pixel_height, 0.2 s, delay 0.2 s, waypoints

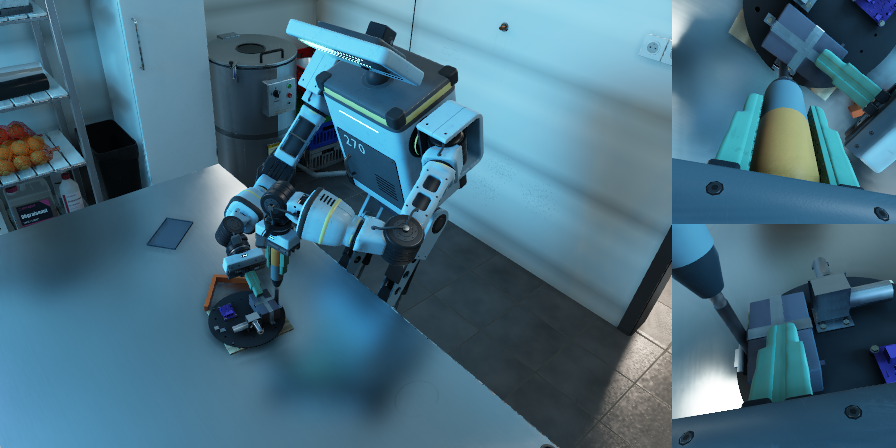R -161 1046 1074, 48 36 -80, -86 -1 -52, 0. L -107 944 1068, -3 100 -3, -81 -1 59, 34. Base. Camera 1113, 3 60 80, 100 -5 0

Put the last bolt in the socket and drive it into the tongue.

R258296041507500502500 L275262183503500500466 B500500500
